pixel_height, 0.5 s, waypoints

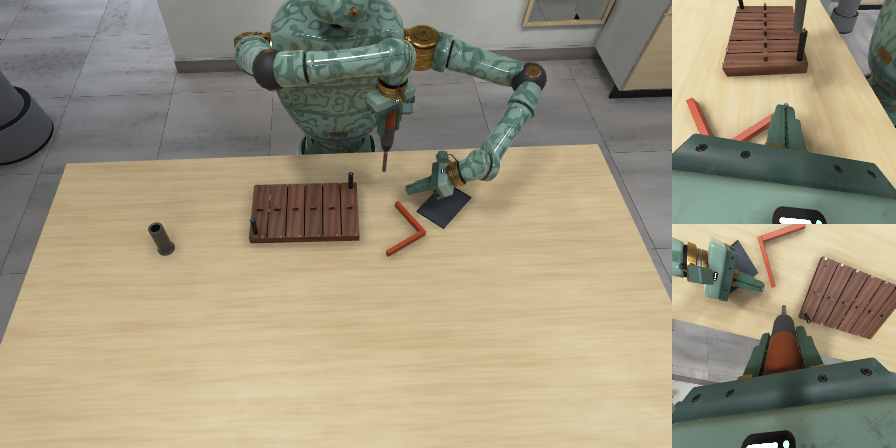R 120 895 926, 0 100 -1, -85 0 -52, 34. L 199 1115 906, -84 54 7, 18 17 97, 2. Base. Camera 1190, -1 82 58, 100 1 0

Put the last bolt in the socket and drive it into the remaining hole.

R387127296500500500466 L397179099524491550498 B500500500
